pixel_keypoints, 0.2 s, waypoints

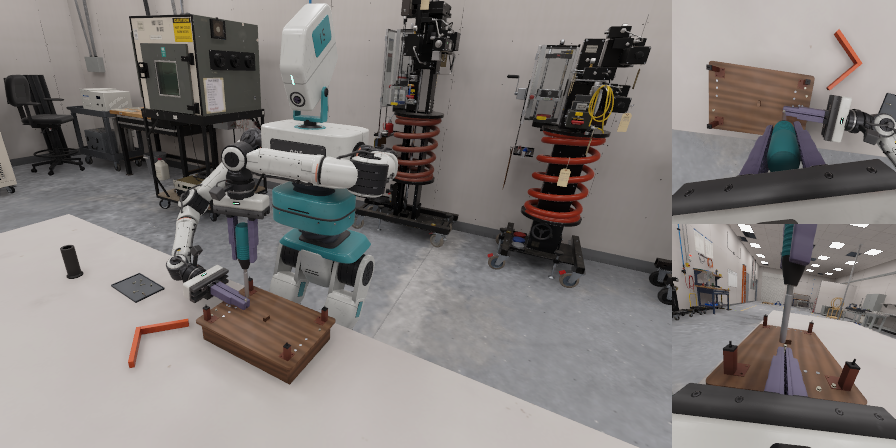R -253 218 999, 86 33 -39, -50 33 -80, 2. L -236 81 943, -4 92 39, -97 -13 20, 37. Base. Camera 687, 4 -92 -40

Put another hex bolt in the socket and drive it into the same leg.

R377595504411618508404627502 L405486496403549493411551500 B500500500
